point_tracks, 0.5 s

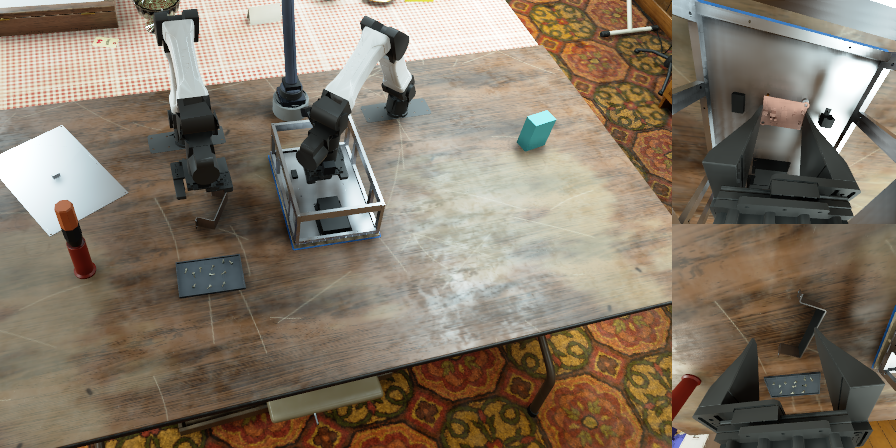R -323 -100 1621, -9 62 78, 95 -17 25, 75. L -48 -150 1750, -12 54 83, 96 -14 23, 53. Camera 2071, 9 -62 -78
0: (195.8, 145.4, 1.527)
1: (178.9, 184.2, 1.609)
2: (219.0, 178.1, 1.633)
10: (320.7, 134.4, 1.650)
11: (329.9, 163.0, 1.758)
12: (302.2, 166.4, 1.742)

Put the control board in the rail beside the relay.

0: (195.8, 145.4, 1.528)
1: (178.8, 184.1, 1.609)
2: (219.0, 178.1, 1.633)
10: (321.0, 134.7, 1.653)
11: (329.9, 163.2, 1.761)
12: (302.9, 166.7, 1.744)
